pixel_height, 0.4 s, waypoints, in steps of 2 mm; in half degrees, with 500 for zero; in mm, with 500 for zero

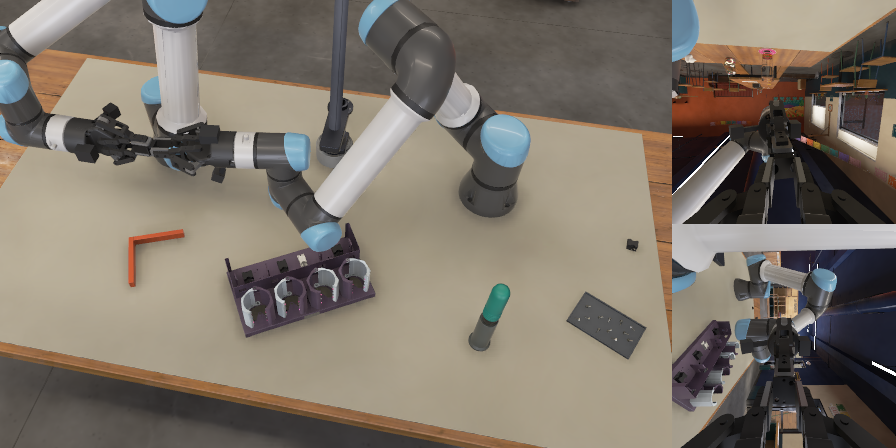R -399 929 873, 98 -1 -19, -1 -100 -1, 23. L -348 928 866, -100 1 5, -5 0 -100, 20. Camera 2011, 0 81 59, 100 0 0

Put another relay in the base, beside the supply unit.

R140144541499500500513 L164147542500500500490
